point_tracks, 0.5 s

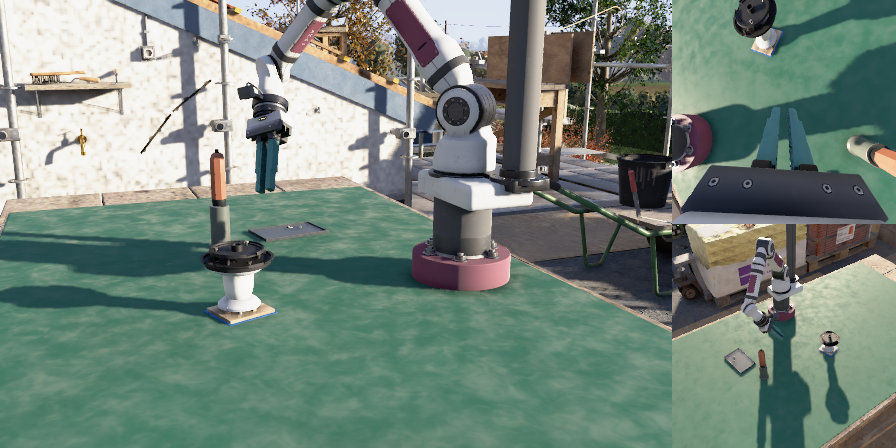R -130 -71 1296, -2 94 -33, -84 16 52, 11. Camera 391, -1 -97 -24
0: (268.0, 125.6, 1.336)
1: (271.0, 182.7, 1.288)
2: (257.7, 185.9, 1.304)

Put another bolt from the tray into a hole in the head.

0: (273.3, 129.4, 1.428)
1: (277.7, 188.4, 1.415)
2: (269.9, 189.1, 1.440)
